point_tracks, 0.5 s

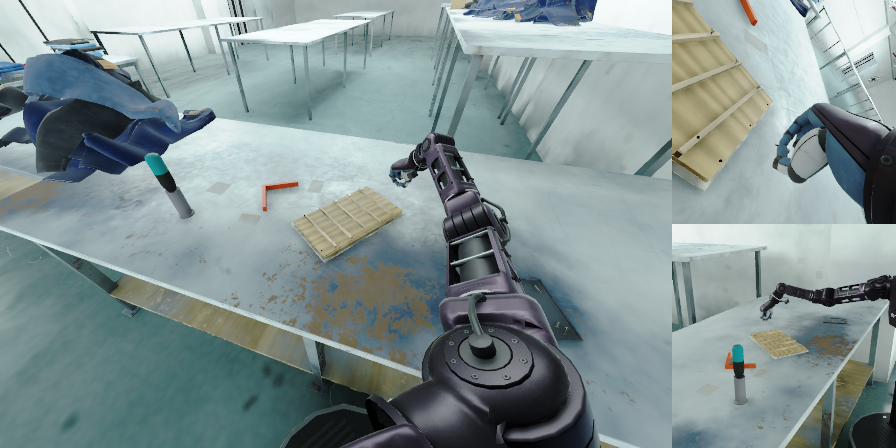R 209 -129 767, 13 64 76, -61 -55 56, 0, tips 15 33 90, 16 44 92, 6 36 58, -8 35 52, -18 33 47. Base. Head -34 44. Camera 515, 0 -71 -70
0: (401.1, 153.1, 0.676)
1: (400.1, 185.8, 0.761)
2: (395.5, 183.0, 0.773)
3: (0.015, 0.033, 0.090)
4: (0.016, 0.044, 0.092)
5: (0.006, 0.036, 0.058)
6: (-0.008, 0.035, 0.052)
7: (-0.018, 0.033, 0.047)
base: (0.000, 0.000, 0.000)
head: (-0.594, 0.776)

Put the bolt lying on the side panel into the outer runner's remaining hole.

0: (401.2, 153.1, 0.676)
1: (400.2, 185.8, 0.762)
2: (395.6, 183.0, 0.773)
3: (0.015, 0.034, 0.090)
4: (0.016, 0.042, 0.091)
5: (0.006, 0.037, 0.059)
base: (-0.034, -0.022, -0.089)
